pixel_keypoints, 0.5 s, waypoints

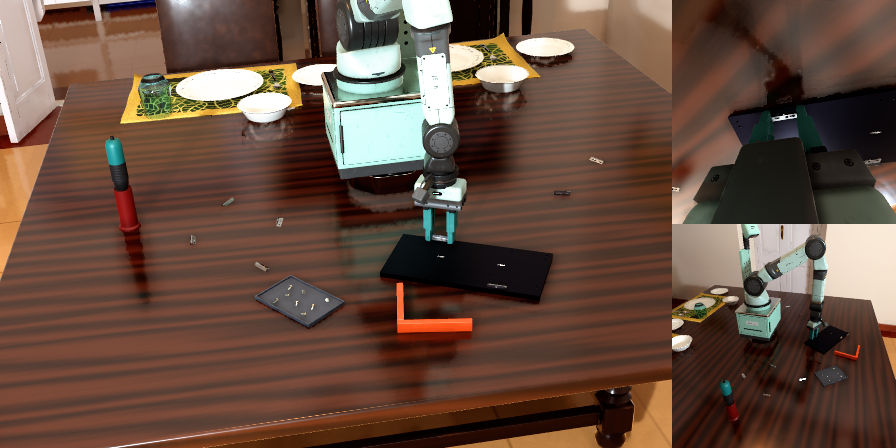R 214 21 1818, 6 87 50, 93 13 -34, 35. Camera 947, -6 -87 -49

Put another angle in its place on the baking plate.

R603438501592514500614519502
